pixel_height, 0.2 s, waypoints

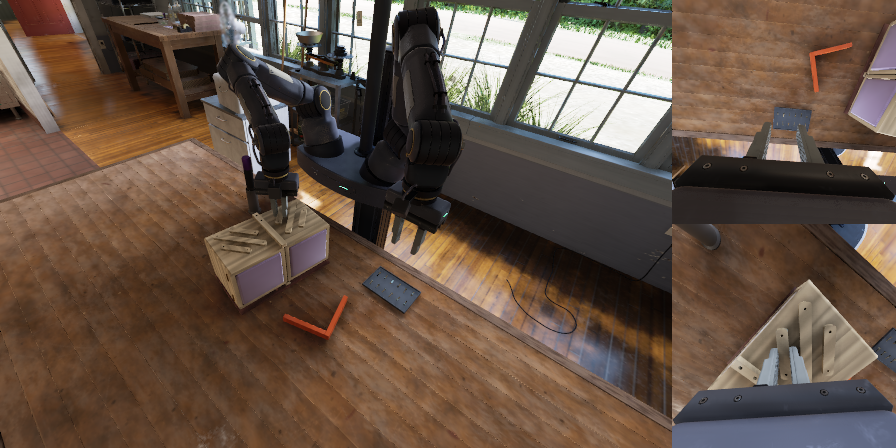R -136 545 676, 0 100 1, 100 0 -3, 15. L 166 433 449, 0 100 0, -76 0 65, 36. Base. Camera 725, 3 65 76, 100 -5 0

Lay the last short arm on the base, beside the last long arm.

R279212176500500500485 L405242292 B500500500
